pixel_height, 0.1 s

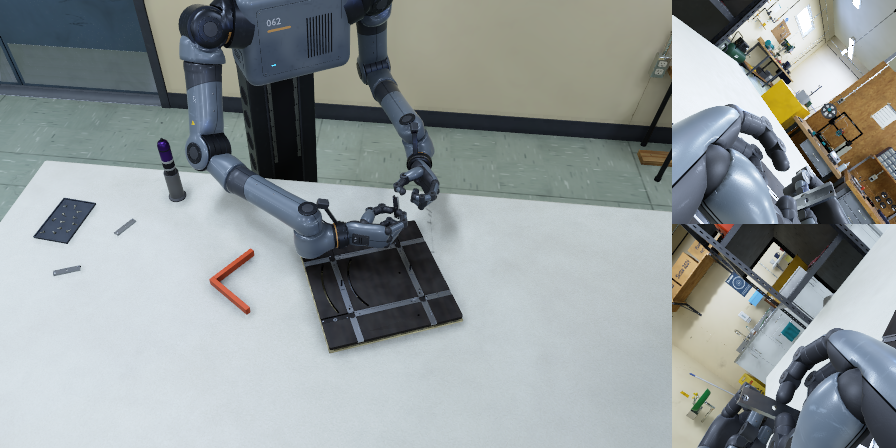R 145 958 946, 67 0 74, 74 0 -67, 1, tips 17 33 107, 25 57 109, 6 44 69, -13 41 62. L 169 946 980, -67 0 -74, -74 0 67, 12, tips 17 -26 108, 26 -66 109, 6 -44 75, -13 -40 67. Base. Camera 1087, 0 73 69, 100 0 0

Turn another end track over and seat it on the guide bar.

R397210130500500500499t500502499i500498499m500500500r500500500 L405198141500500500501t500500500i500500499m500500500r500500499
